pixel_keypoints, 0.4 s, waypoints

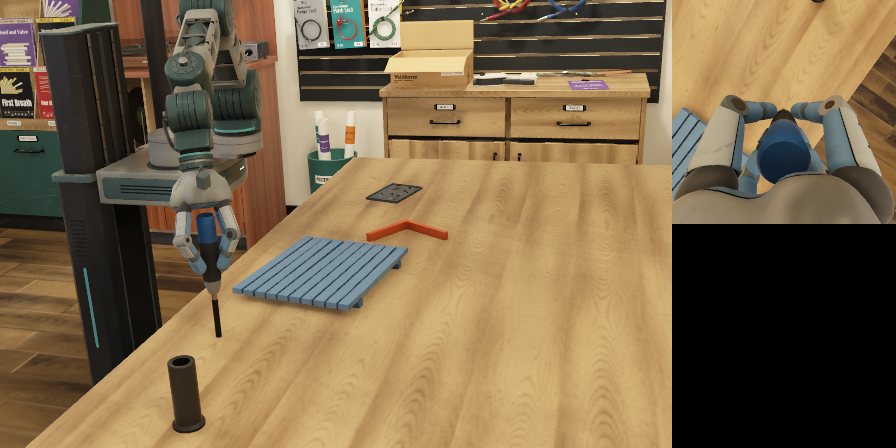R -217 66 1386, 13 99 0, -84 11 53, 32, tips 0 -26 157, 26 0 157, 0 25 157, -26 0 157. Base. Camera 1400, -5 -94 -32

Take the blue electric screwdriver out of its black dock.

R365453507387552500362559502t500499500i503500501m500502501r498500501 B500500500
